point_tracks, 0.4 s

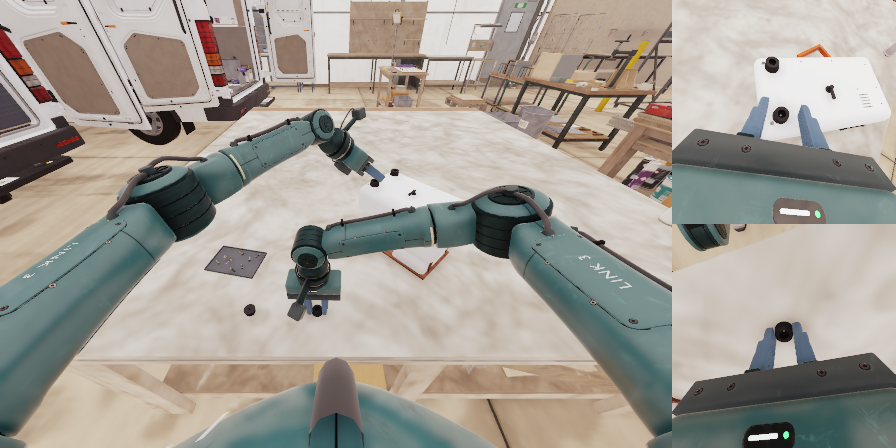R -45 201 533, 0 77 64, -100 -2 3, 25. L 104 -138 604, 70 30 65, 40 58 -70, 42. Base. Head 0 40. Camera 513, 0 -77 -64
0: (312.8, 276.4, 0.456)
1: (325.4, 307.8, 0.532)
2: (306.8, 307.2, 0.533)
10: (343.6, 148.9, 0.526)
11: (379.8, 176.9, 0.582)
12: (367.7, 167.2, 0.626)
base: (0.000, 0.000, 0.000)
head: (0.001, 0.698)

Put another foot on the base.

0: (312.8, 274.0, 0.452)
1: (320.3, 305.9, 0.528)
2: (311.9, 305.6, 0.529)
10: (341.9, 147.0, 0.522)
11: (378.2, 176.1, 0.578)
12: (366.7, 166.0, 0.621)
